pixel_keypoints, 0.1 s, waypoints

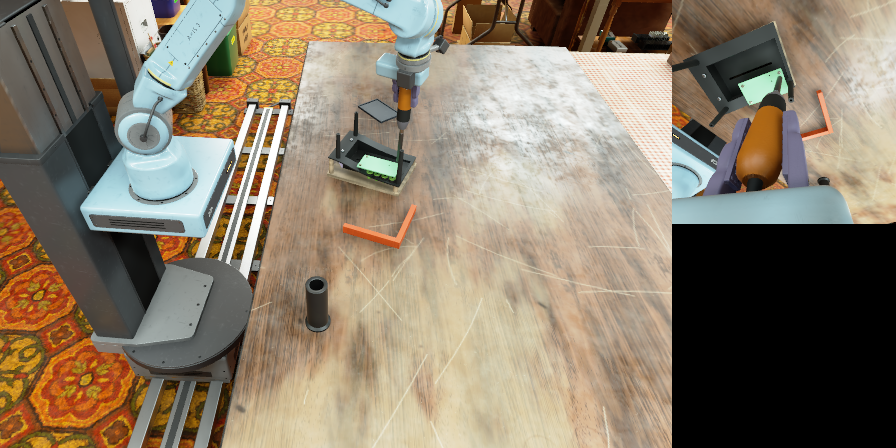R 164 -267 1021, 9 61 78, 84 37 -39, 30. Base. Camera 1508, 0 -72 -69

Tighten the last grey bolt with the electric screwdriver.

R576240499566310498583318502 B500500500
